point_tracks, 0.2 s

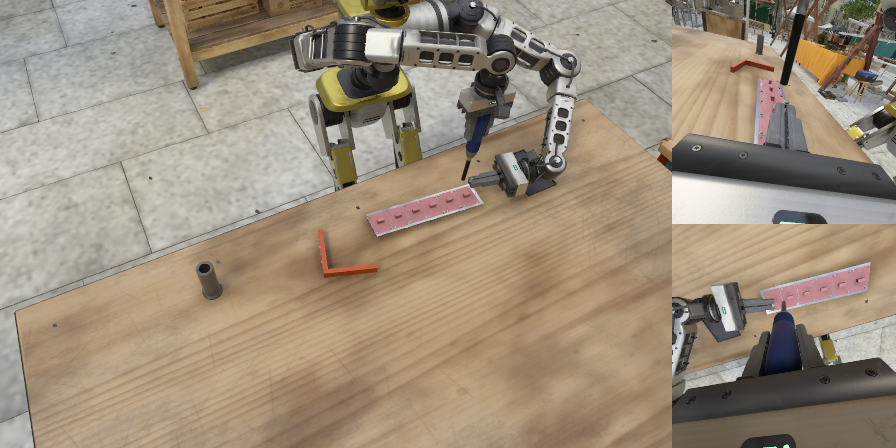R 322 -210 1226, -1 60 80, -94 28 -21, 32. L 356 -109 1382, -98 20 -5, -19 -79 59, 2. Base. Camera 1876, 0 -60 -80
0: (487.9, 89.3, 1.130)
1: (485.6, 128.5, 1.231)
2: (465.6, 133.9, 1.220)
10: (517.6, 171.8, 1.387)
11: (471.5, 177.6, 1.388)
12: (474.4, 183.9, 1.375)
base: (0.000, 0.000, 0.000)

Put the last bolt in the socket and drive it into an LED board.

0: (487.9, 88.9, 1.129)
1: (479.5, 129.8, 1.227)
2: (471.8, 131.9, 1.223)
10: (512.6, 176.5, 1.389)
11: (467.0, 179.4, 1.383)
12: (470.1, 186.3, 1.369)
